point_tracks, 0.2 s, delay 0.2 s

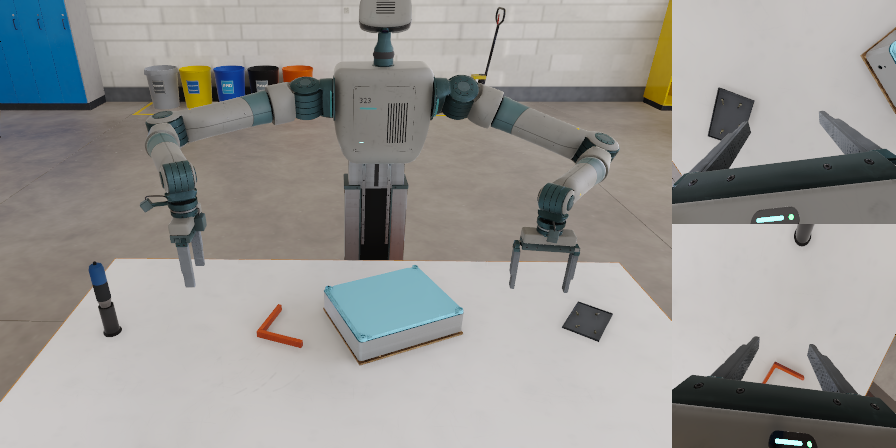R -360 121 1285, 2 89 45, 0 -45 89, 90. L 556 168 1379, 1 89 45, -99 -6 15, 128. Base. Camera 896, -1 -89 -46
0: (186.6, 228.9, 1.231)
1: (188.5, 282.5, 1.236)
2: (199.1, 259.4, 1.334)
10: (545.2, 245.9, 1.325)
11: (509.5, 282.0, 1.390)
12: (566.1, 286.2, 1.368)
base: (0.000, 0.000, 0.000)

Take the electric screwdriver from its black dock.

0: (142.9, 218.5, 1.226)
1: (142.2, 272.4, 1.231)
2: (161.0, 250.0, 1.328)
10: (574.1, 249.2, 1.313)
11: (539.7, 290.2, 1.358)
12: (591.0, 285.3, 1.374)
base: (0.000, 0.000, 0.001)
